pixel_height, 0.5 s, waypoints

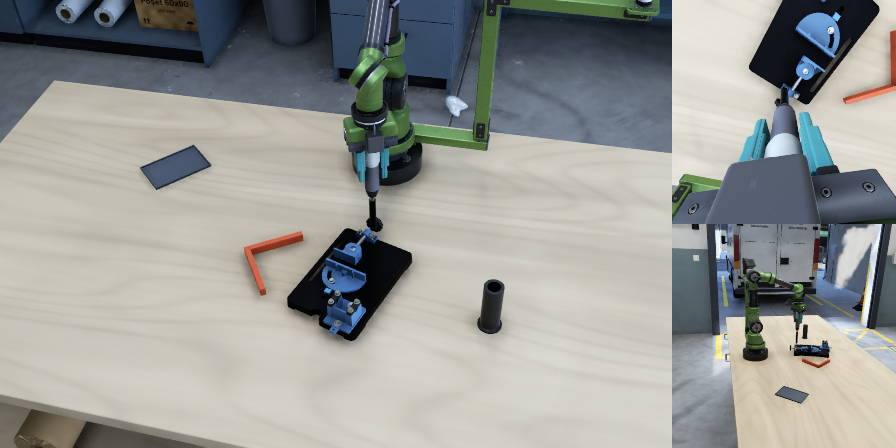R 17 1060 1230, 1 100 -5, -98 0 -20, 34. Camera 1287, -4 70 71, 100 5 0

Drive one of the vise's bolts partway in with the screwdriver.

R369175211501501500466
